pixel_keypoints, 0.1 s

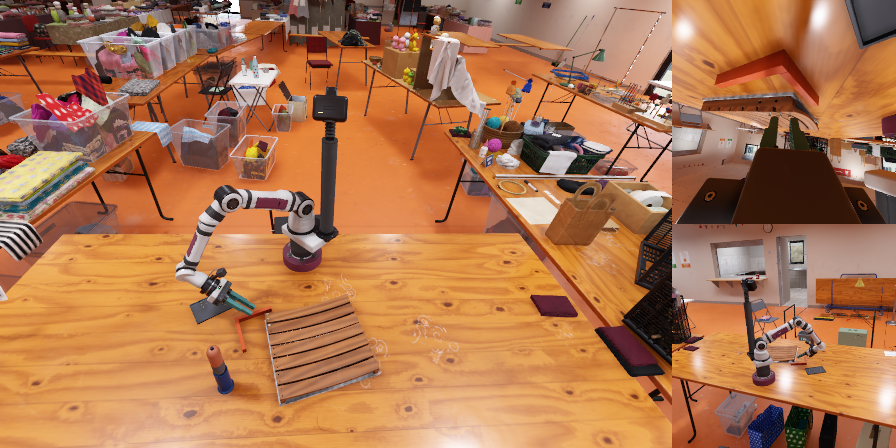R -296 294 1069, 79 57 24, 17 -57 81, 16. Camera 979, 5 -78 -62

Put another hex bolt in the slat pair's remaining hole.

R379592492405626517408613517
